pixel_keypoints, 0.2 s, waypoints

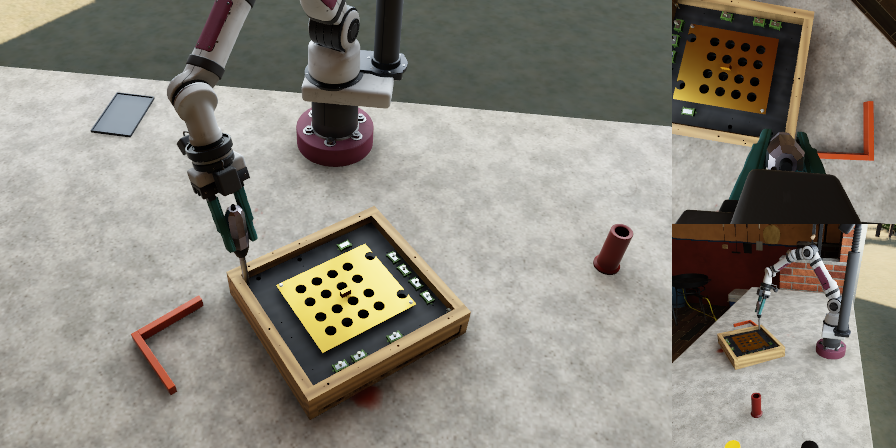R -154 23 1068, 21 84 50, -81 44 -39, 29. Camera 966, 0 -68 -73

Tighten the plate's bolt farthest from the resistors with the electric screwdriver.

R381416494408511490398519501
